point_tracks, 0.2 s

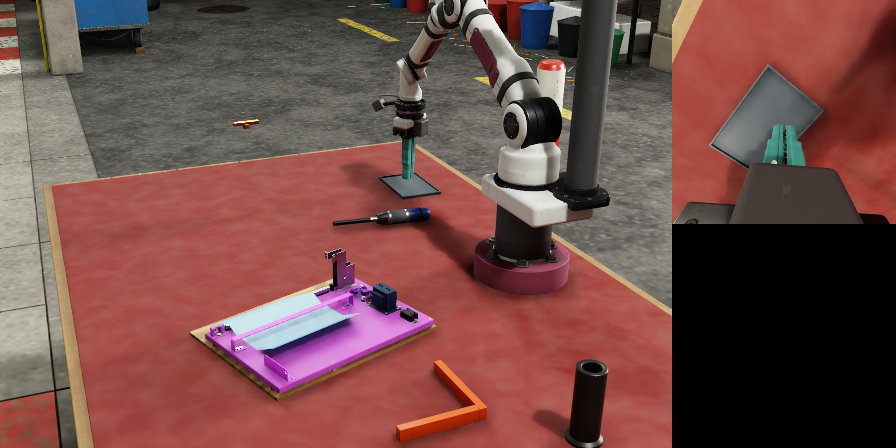R 166 -118 1970, 0 92 40, -60 32 -73, 2. Camera 1456, -2 -92 -38
0: (408.6, 122.2, 1.922)
1: (409.3, 170.8, 1.978)
2: (404.2, 173.4, 1.962)

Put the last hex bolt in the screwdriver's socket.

0: (402.5, 119.7, 1.909)
1: (401.0, 168.8, 1.965)
2: (398.3, 171.4, 1.948)
